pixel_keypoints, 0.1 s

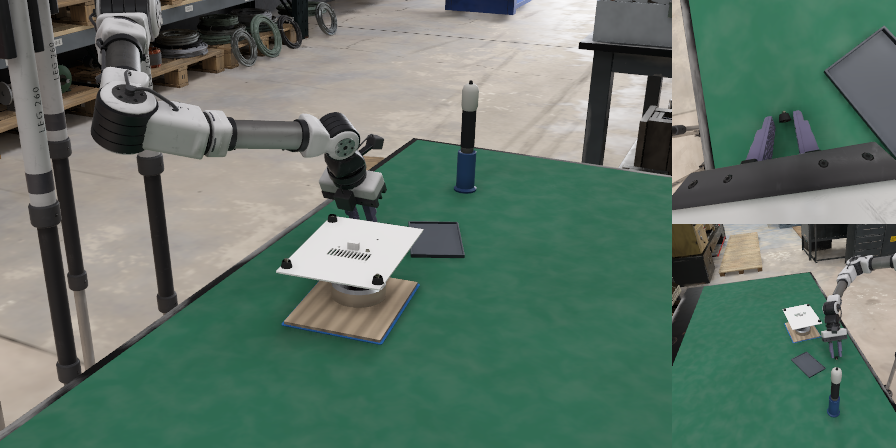R 52 -9 1632, 23 63 74, 89 18 -43, 27. Base. Camera 670, -1 -92 -40

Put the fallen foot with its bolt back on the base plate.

R522409515516486502538492502 B500500500
